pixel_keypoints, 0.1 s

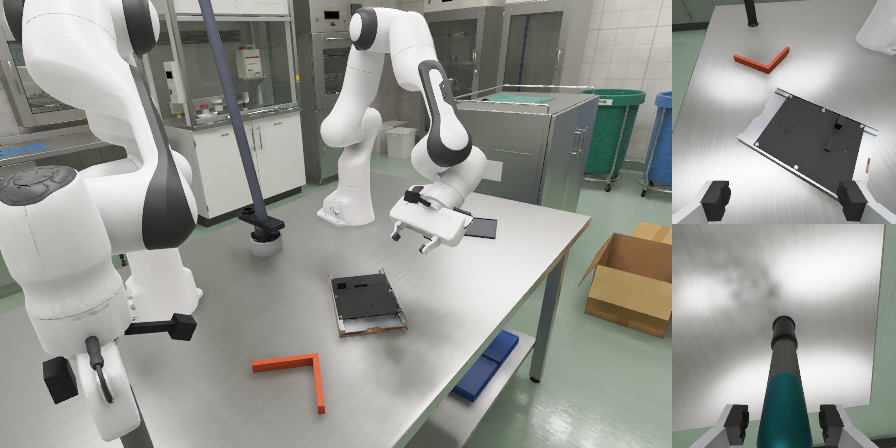R -267 217 488, 6 91 40, 59 29 -75, 52. L 177 43 951, -63 75 -20, -59 -30 75, 80. Camera 585, -5 -91 -41

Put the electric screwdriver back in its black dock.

R252642500277737500287791500 L602470500
